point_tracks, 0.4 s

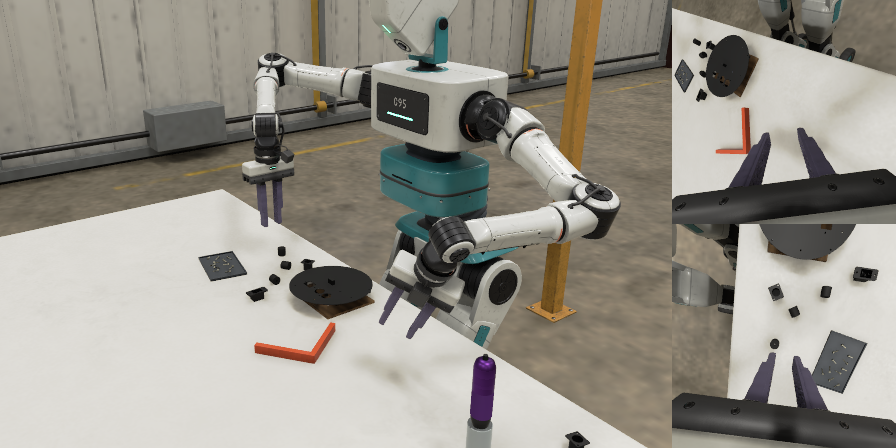R -173 -11 1742, 1 93 38, -83 22 -52, 30. L 120 193 1259, -27 65 71, 89 45 -7, 47. Base. Camera 751, -2 -93 -38
0: (267.8, 176.3, 1.697)
1: (278.3, 217.0, 1.755)
2: (262.0, 221.1, 1.729)
10: (419.9, 287.0, 1.174)
11: (412.8, 331.0, 1.257)
12: (381.6, 314.8, 1.262)
base: (0.000, 0.000, 0.000)

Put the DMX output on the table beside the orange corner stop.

0: (268.0, 176.3, 1.696)
1: (278.3, 217.0, 1.755)
2: (262.1, 221.1, 1.729)
10: (460.3, 294.0, 1.121)
11: (455.0, 347.9, 1.187)
12: (423.4, 327.8, 1.208)
